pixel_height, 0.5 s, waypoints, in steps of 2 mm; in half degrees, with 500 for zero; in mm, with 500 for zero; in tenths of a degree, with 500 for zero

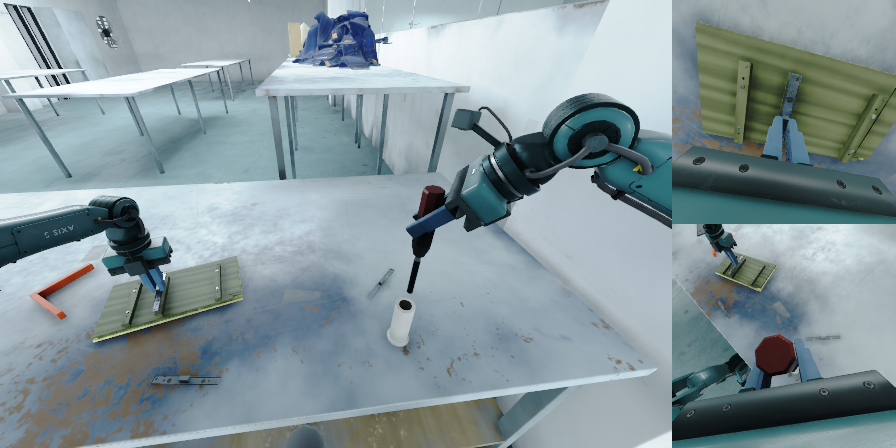R 131 227 328, -57 76 32, 48 0 87, 30. L -431 472 416, 0 100 -1, 93 0 37, 7. Base. Camera 1289, 0 57 82, 100 0 0

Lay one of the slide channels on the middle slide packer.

R416231524500489500471 L157286406500502500493 B500500500
